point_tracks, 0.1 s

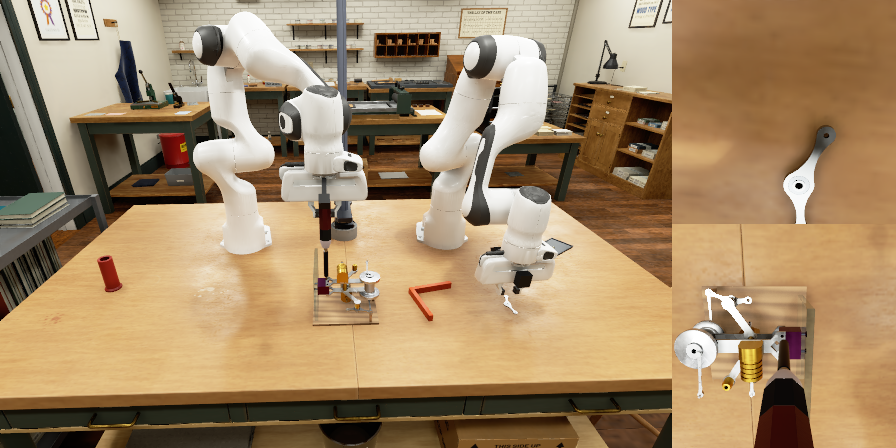R -27 -28 929, 1 90 43, -100 2 -2, 28. L 468 178 1039, -1 89 45, 99 -5 12, 34. Camera 674, -1 -90 -43
0: (323.0, 163.1, 0.877)
1: (333.9, 211.1, 0.930)
2: (314.0, 211.4, 0.929)
10: (518.2, 250.7, 0.985)
11: (517.3, 288.1, 1.043)
12: (498.7, 289.5, 1.036)

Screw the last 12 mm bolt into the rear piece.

0: (323.0, 162.8, 0.877)
1: (328.1, 210.9, 0.929)
2: (319.8, 211.0, 0.929)
10: (518.0, 251.0, 0.989)
11: (518.8, 289.0, 1.043)
12: (499.0, 289.2, 1.043)
